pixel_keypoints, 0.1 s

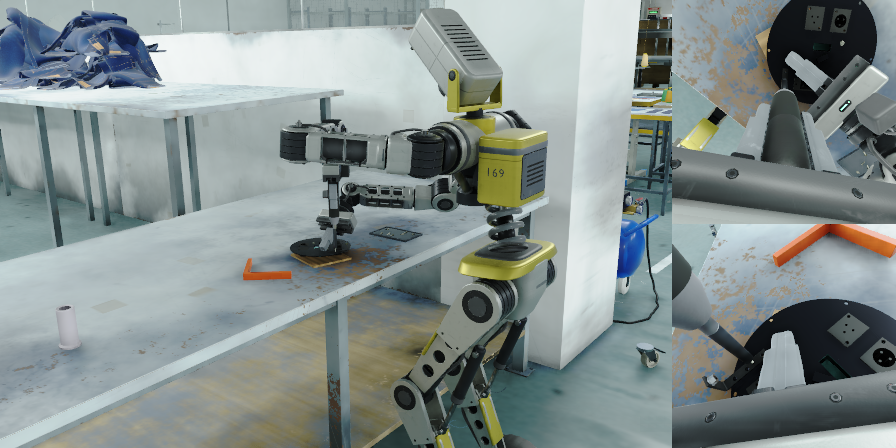R -36 65 2002, -39 75 -53, -87 -11 49, 0. L -3 -61 1950, 3 96 28, 14 -28 95, 30. Base. Camera 649, -3 -96 -27

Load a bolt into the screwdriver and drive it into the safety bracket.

R503487500490533500484532500 L496406501499464499498469503 B500500500
